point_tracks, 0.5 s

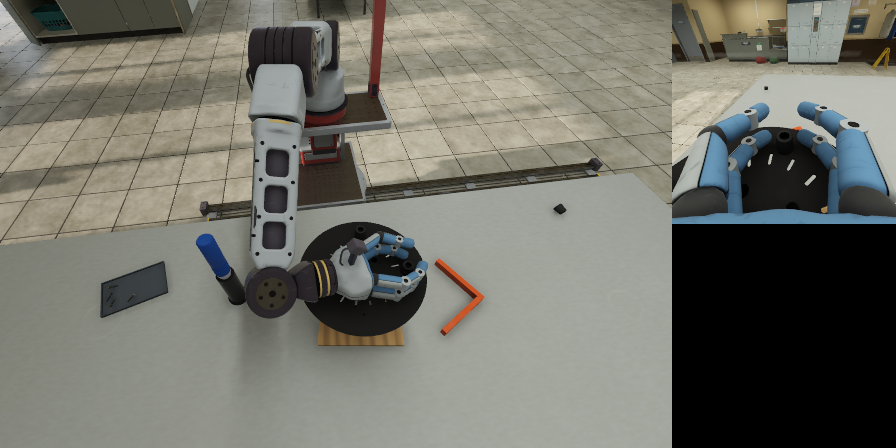R 134 67 550, 94 -13 31, 30 75 -59, 31, tips 18 -24 146, 18 23 147, -18 24 147, -18 -24 147. Base. Camera 672, -3 -62 -78
0: (347.2, 272.1, 0.513)
1: (402.8, 248.7, 0.565)
2: (415.3, 271.7, 0.535)
3: (0.018, -0.024, 0.146)
4: (0.018, 0.023, 0.147)
5: (-0.018, 0.024, 0.147)
6: (-0.018, -0.024, 0.147)
base: (0.000, 0.000, 0.000)

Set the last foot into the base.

0: (347.2, 263.7, 0.492)
1: (404.5, 239.0, 0.545)
2: (418.9, 264.9, 0.512)
3: (0.018, -0.026, 0.146)
4: (0.018, 0.026, 0.147)
5: (-0.018, 0.026, 0.147)
6: (-0.018, -0.026, 0.147)
